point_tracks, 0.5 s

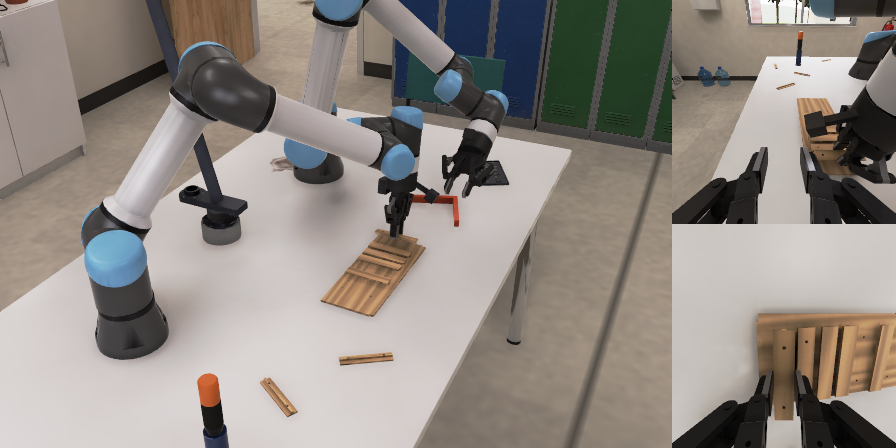R 151 8 1821, -6 93 36, -46 29 -84, 22. L 296 -91 1780, -41 79 -46, -89 -23 40, 36. Camera 1013, -2 -85 -52
0: (400.4, 180.0, 1.778)
1: (399.1, 223.7, 1.838)
2: (392.6, 228.7, 1.803)
10: (473.3, 148.7, 1.835)
11: (446.3, 183.2, 1.791)
12: (468.3, 188.0, 1.769)

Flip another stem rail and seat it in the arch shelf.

0: (399.6, 185.9, 1.785)
1: (398.0, 229.5, 1.843)
2: (392.3, 234.0, 1.813)
10: (473.3, 148.8, 1.835)
11: (446.3, 183.2, 1.791)
12: (468.4, 188.1, 1.769)
